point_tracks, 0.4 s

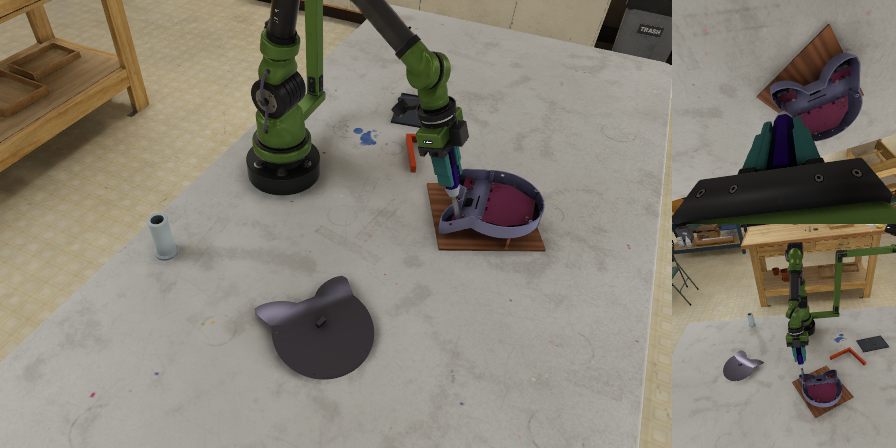R 218 -95 1033, 29 74 61, 54 -65 53, 28. Camera 811, 1 -71 -70
0: (437.6, 119.7, 0.960)
1: (443.4, 180.8, 1.020)
2: (454.0, 165.8, 1.046)

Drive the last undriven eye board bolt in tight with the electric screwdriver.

0: (456.9, 118.2, 0.948)
1: (456.3, 175.8, 1.021)
2: (460.7, 169.8, 1.032)
